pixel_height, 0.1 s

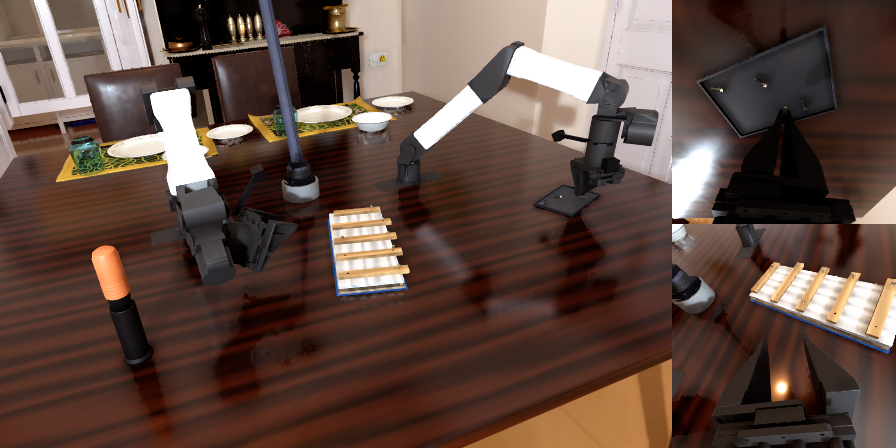R -134 444 873, 64 50 58, 66 2 -75, 45. L 551 513 1078, 0 100 2, 98 0 18, 6. Camera 542, -3 46 89, 100 7 0

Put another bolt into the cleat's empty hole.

R285222099500500500500 L577189030500524500494
